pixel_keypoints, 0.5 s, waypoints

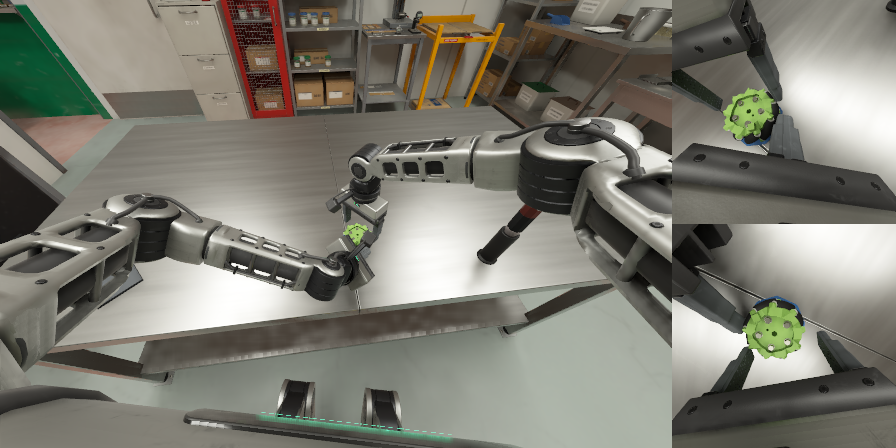R 68 9 614, 2 63 77, -71 -54 46, 89. L 76 73 582, 46 -12 88, 53 83 -17, 0. Base. Head 5 50. Camera 513, 0 -64 -77

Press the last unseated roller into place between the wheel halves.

R525456495535521497508491492 L508558507531545505527535505 B500500500
